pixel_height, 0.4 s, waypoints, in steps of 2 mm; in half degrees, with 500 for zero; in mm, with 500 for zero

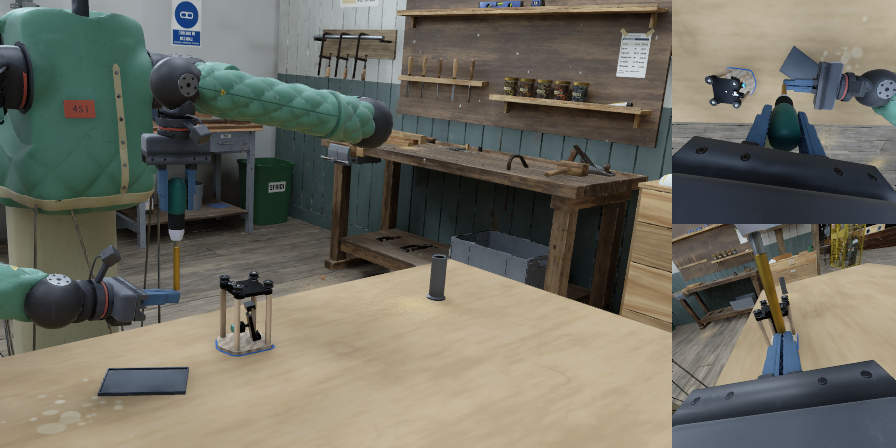R -277 435 1157, 75 15 64, 65 0 -76, 2. L -269 262 1163, 0 100 1, -89 0 -46, 34. Camera 1344, 1 24 97, 100 -5 0

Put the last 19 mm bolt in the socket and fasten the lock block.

R170295455499500500498 L176202541500450500490
